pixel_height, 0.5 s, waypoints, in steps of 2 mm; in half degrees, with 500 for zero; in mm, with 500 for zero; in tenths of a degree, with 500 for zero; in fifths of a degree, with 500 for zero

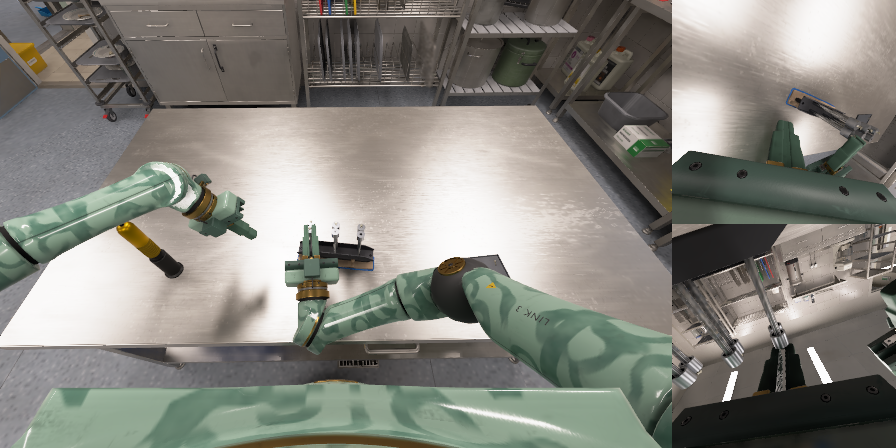R -59 502 333, -8 -21 97, -99 -7 -10, 6. L -203 528 343, 50 86 5, 86 -50 9, 0. Base. Head 0 55. Camera 1430, 0 82 57, 100 0 0

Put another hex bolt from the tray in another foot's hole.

R309230464500500500515 L250233451500500500501 B500500500
